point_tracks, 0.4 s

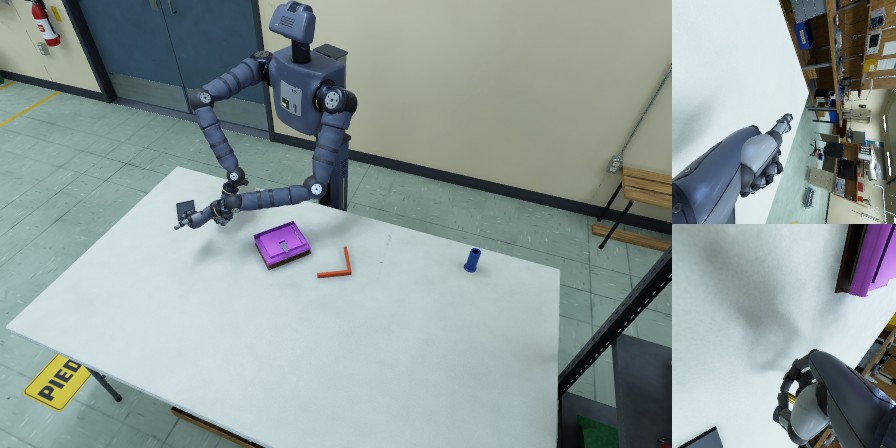R -517 -20 1748, -84 43 32, 44 90 -5, 0, tips 19 38 106, 20 53 108, 6 45 63, -10 43 56, -22 42 51. L -601 -44 1579, -94 -34 9, 33 -94 -3, 0, tips 65 -95 80, 22 -32 66, 5 -29 62, -11 -29 62, -28 -38 71. Base. Camera 2042, 0 -70 -71
0: (233.7, 205.6, 1.709)
1: (210.8, 216.1, 1.748)
2: (212.8, 220.4, 1.747)
3: (0.019, 0.038, 0.106)
4: (0.020, 0.053, 0.108)
5: (0.006, 0.045, 0.063)
6: (-0.010, 0.043, 0.056)
7: (-0.022, 0.042, 0.051)
10: (205.3, 221.9, 1.568)
11: (177.3, 208.8, 1.578)
12: (175.6, 213.8, 1.579)
13: (0.065, -0.095, 0.080)
14: (0.022, -0.032, 0.066)
15: (0.005, -0.029, 0.062)
16: (-0.011, -0.029, 0.062)
17: (-0.028, -0.038, 0.071)
base: (0.000, 0.000, 0.000)

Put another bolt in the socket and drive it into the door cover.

0: (234.4, 205.6, 1.719)
1: (211.6, 216.1, 1.758)
2: (213.6, 220.3, 1.757)
3: (0.018, 0.042, 0.104)
4: (0.020, 0.049, 0.106)
7: (-0.021, 0.042, 0.051)
10: (205.4, 221.8, 1.569)
11: (177.2, 208.8, 1.579)
12: (175.6, 213.8, 1.579)
13: (0.063, -0.096, 0.080)
14: (0.022, -0.035, 0.062)
15: (0.006, -0.033, 0.058)
16: (-0.011, -0.030, 0.058)
17: (-0.028, -0.038, 0.069)
